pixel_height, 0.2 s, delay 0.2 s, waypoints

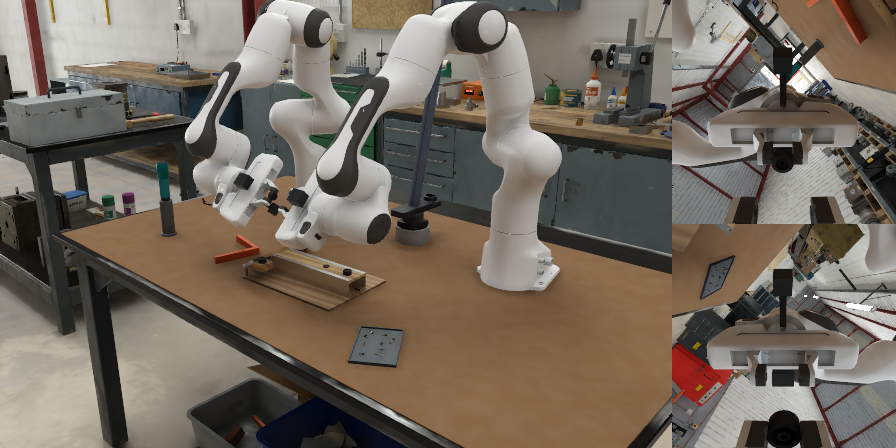R -166 454 1535, 71 0 -70, 50 -71 50, 21. L -116 456 1485, -71 0 70, -50 71 -50, 34. Camera 686, 0 33 95, 100 1 0

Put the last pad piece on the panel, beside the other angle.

R269196229500500501493 L288201230500500500501
